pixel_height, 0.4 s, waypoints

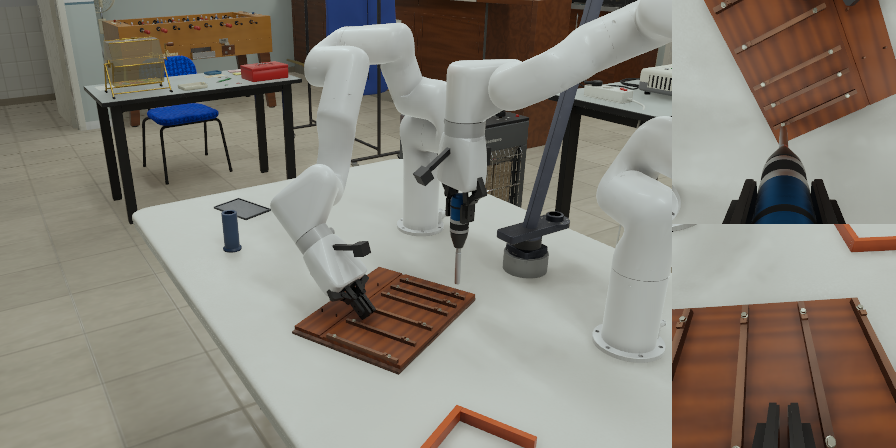R 34 646 1123, 56 67 -49, -66 0 -75, 6. L 233 469 1192, -1 100 0, -48 0 88, 37. Camera 688, -1 39 92, 100 3 0

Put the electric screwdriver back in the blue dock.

R361306039500500500502 L459201230500500500490
